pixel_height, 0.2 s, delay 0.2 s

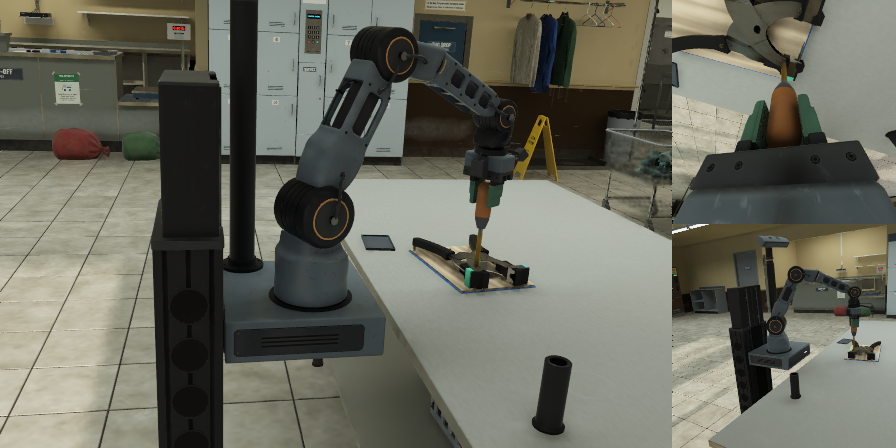R 349 360 1432, 0 100 0, 70 0 -71, 34. Base. Camera 567, 1 29 96, 100 -5 0

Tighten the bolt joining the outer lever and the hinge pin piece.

R484198207500500500490
